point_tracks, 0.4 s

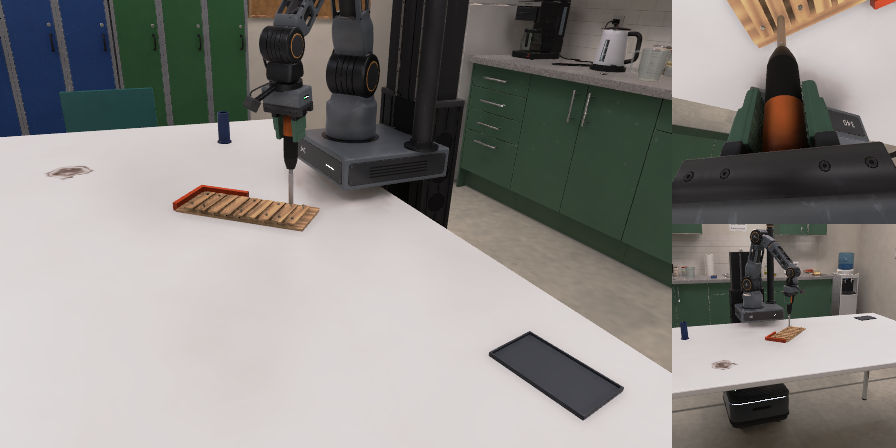R -100 -201 1117, 4 85 53, -87 -23 44, 33. Base. Camera 469, 3 -91 -41
0: (284.5, 77.5, 1.053)
1: (299.8, 133.7, 1.105)
2: (279.7, 130.2, 1.128)
base: (0.000, 0.000, 0.000)

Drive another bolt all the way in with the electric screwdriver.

0: (284.6, 77.2, 1.051)
1: (293.5, 132.4, 1.110)
2: (285.9, 131.1, 1.118)
